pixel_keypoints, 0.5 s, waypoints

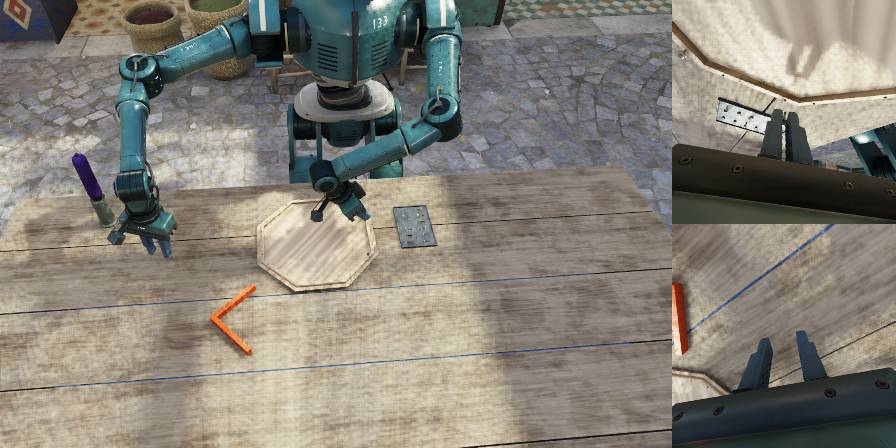R -415 62 1221, 0 67 75, -97 -19 17, 30. L 74 -26 1373, 50 41 77, -37 -70 61, 6. Base. Camera 1064, 0 -67 -75

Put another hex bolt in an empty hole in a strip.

R310486500 L505458507525485505528492508 B500500500
